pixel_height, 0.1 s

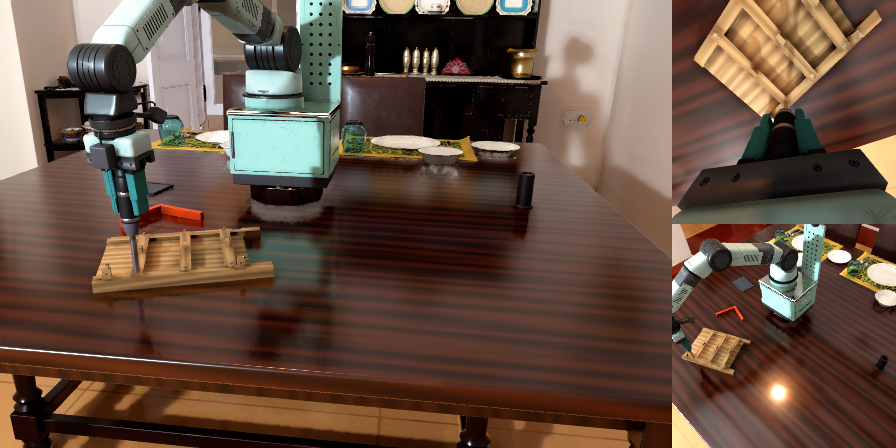R -340 281 896, 4 99 11, 94 0 -35, 31. Camera 429, 0 33 94, 100 -1 0

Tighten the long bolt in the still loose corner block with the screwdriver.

R130206143501500500469
